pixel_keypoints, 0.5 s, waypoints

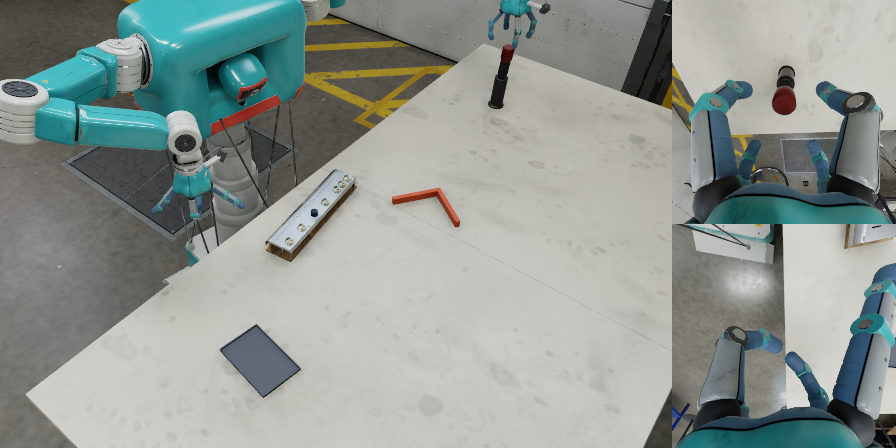R -306 -28 1388, -1 71 70, 8 70 -71, 10, tips 0 -11 111, 97 0 108, 0 12 111, -93 0 111. L 496 -537 1775, 4 70 71, 3 71 -70, 90, tips 0 52 123, 51 0 123, 0 -51 123, -52 0 123. Base. Camera 1091, 0 -71 -70

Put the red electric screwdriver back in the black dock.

done
